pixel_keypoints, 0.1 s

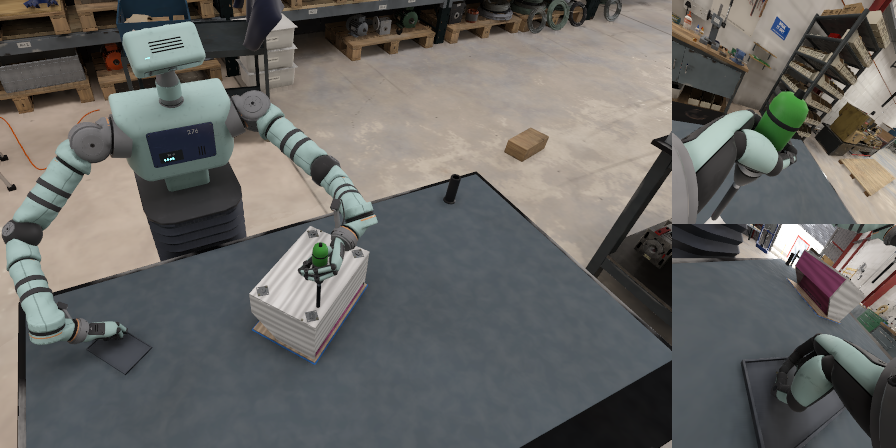R -614 318 1283, -1 55 84, 97 -18 13, 0, tips 15 34 90, 16 45 91, 6 38 53. L -73 106 1024, -93 35 -12, -35 -70 62, 0, tips 12 -34 103, 17 -39 104, 4 -37 101. Base. Camera 1151, 5 -72 -69

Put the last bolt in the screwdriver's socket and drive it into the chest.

R263647495277673495284671494t501505497i501495498m500500500 L516540500465564500468575500t505481492i498519489m500501499 B500500500
